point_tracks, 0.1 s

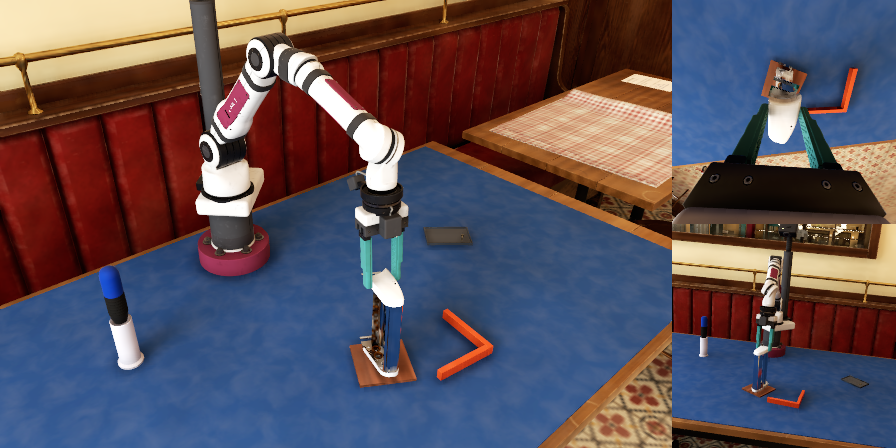R 81 93 1016, 4 89 46, 91 -22 34, 44. Camera 804, 0 -85 -52
0: (380.8, 215.0, 0.960)
1: (364.6, 280.5, 1.005)
2: (396.9, 271.3, 1.027)

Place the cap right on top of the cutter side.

0: (380.7, 214.4, 0.962)
1: (366.1, 279.4, 1.007)
2: (395.4, 271.1, 1.027)
